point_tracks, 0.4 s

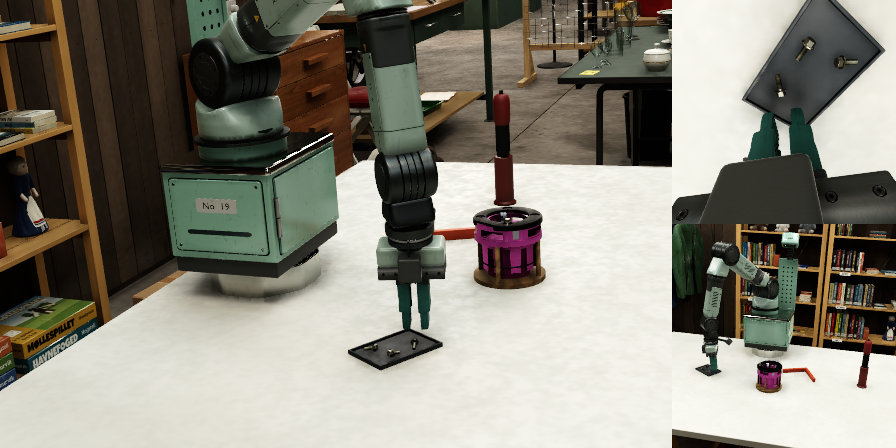R 117 138 1471, 9 93 37, -98 3 17, 15. Camera 603, -8 -95 -29
0: (409.7, 242.0, 1.426)
1: (426.9, 317.0, 1.468)
2: (403.0, 317.4, 1.474)

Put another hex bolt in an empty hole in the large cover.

0: (408.7, 251.6, 1.423)
1: (425.7, 326.4, 1.464)
2: (402.1, 326.8, 1.470)
